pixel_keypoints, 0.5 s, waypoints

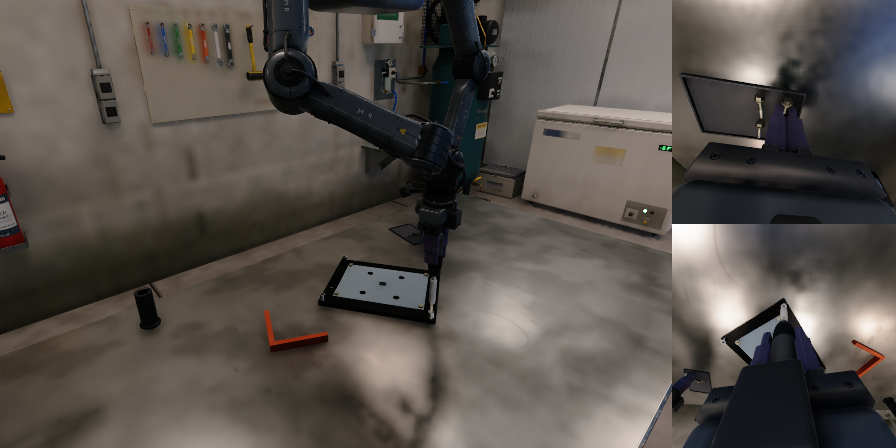R 223 69 882, 4 91 41, -61 34 -72, 32. L 310 36 1372, -10 93 36, 45 36 -82, 5. Base. Camera 608, -1 -92 -40

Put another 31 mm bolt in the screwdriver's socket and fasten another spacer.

R604468503603538498596548506 L593465500588515503586513497
